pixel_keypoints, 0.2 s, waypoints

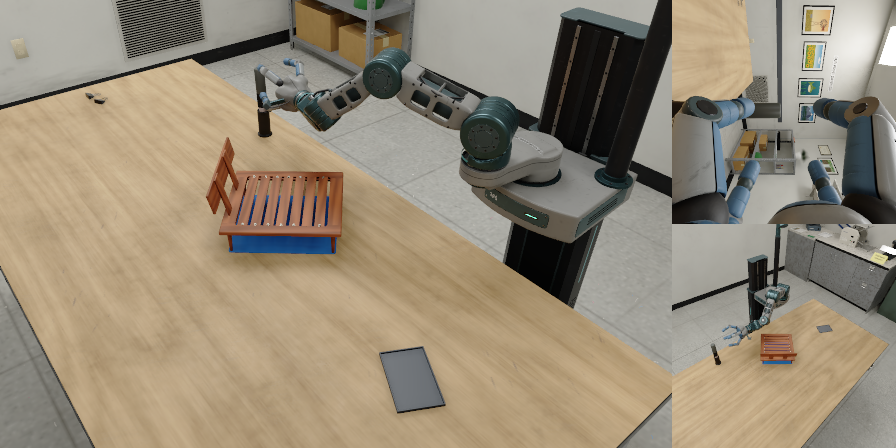R -177 -427 1793, -52 -52 68, 60 -79 -14, 99, tips 0 -60 157, 59 0 158, 0 59 158, -59 0 158. Base. Camera 1746, 0 -79 -61

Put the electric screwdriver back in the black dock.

done
